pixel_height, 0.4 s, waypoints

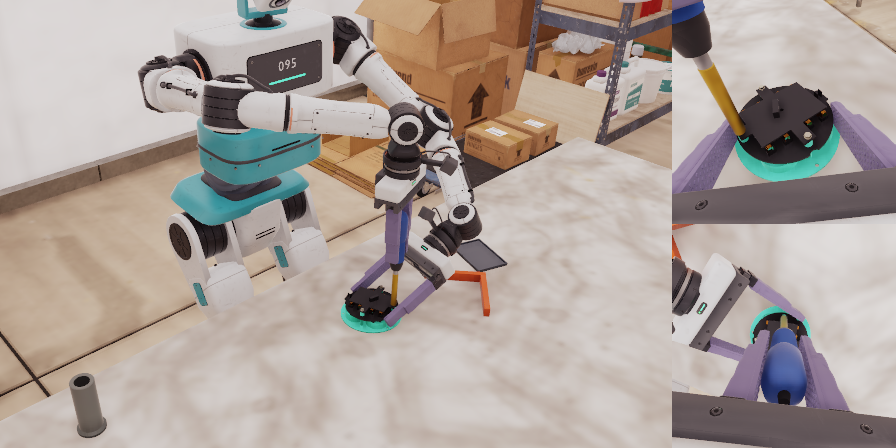R 123 744 1149, 0 100 0, -46 0 -89, 35. L 86 888 1174, -74 48 -47, -54 0 84, 107. Base. Camera 911, 1 51 86, 100 -1 0

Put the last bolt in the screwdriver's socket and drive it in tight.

R396252163500499500490 L372304019500500500494 B500500500
